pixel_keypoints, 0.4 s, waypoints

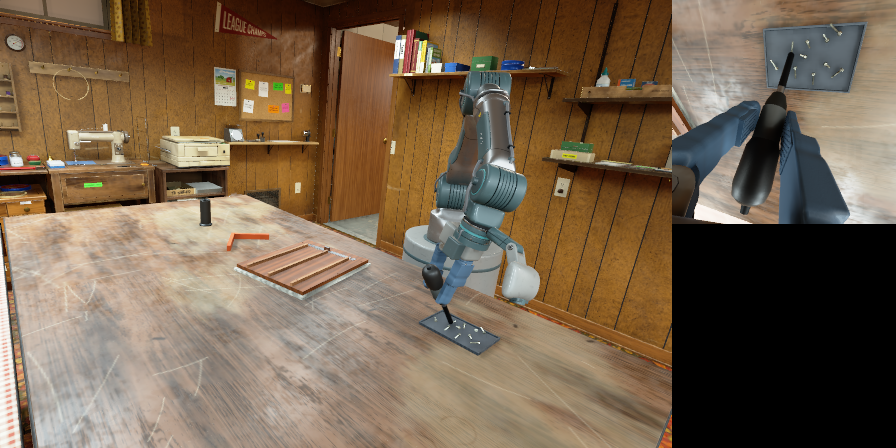R 222 151 791, -29 87 39, 39 48 -79, 31. Base. Camera 1213, 7 -96 -28

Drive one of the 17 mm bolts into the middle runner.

R637535497605601483620618496
